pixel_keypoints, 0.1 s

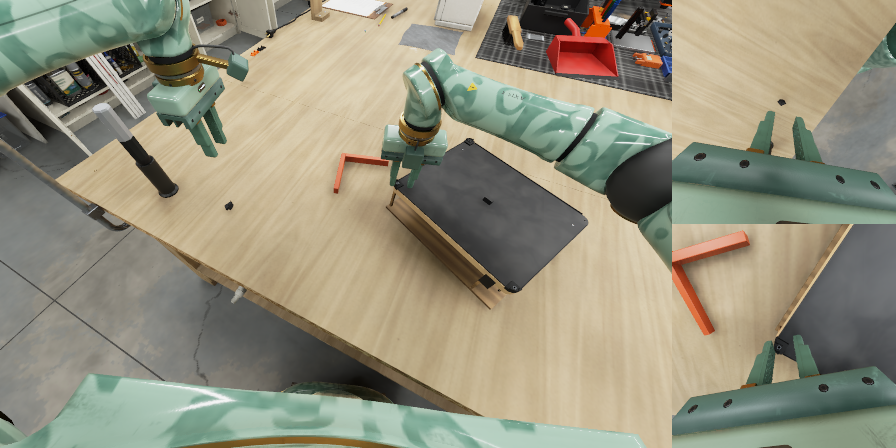R 143 -95 565, 0 54 84, 99 13 -9, 27. L -221 -146 472, 0 54 84, -22 82 -53, 27. Base. Camera 1277, 0 -55 -84

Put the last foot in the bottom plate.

R579356477556427481574429482 L346278499 B500500500
